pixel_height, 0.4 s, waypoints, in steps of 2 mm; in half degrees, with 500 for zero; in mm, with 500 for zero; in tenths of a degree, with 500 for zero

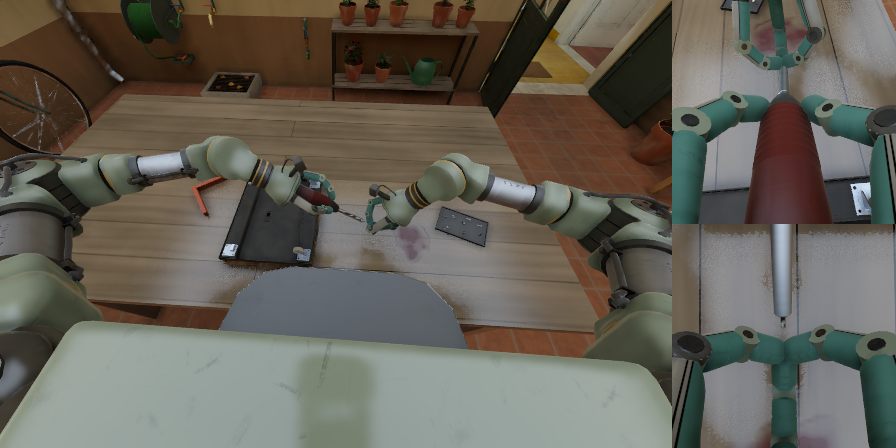R 93 527 326, -57 82 3, 47 30 83, 0, tips 0 -8 132, 7 4 132, -5 3 132. L -22 441 334, 83 56 -7, 14 -32 -94, 26, tips 0 22 145, 18 -10 145, -18 -10 145. Base. Camera 1367, 0 85 53, 100 0 0

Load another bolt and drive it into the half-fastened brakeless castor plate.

R368225420t500506496i492496495m506496495 L326203463500500500485t501477487i475521480m524513485
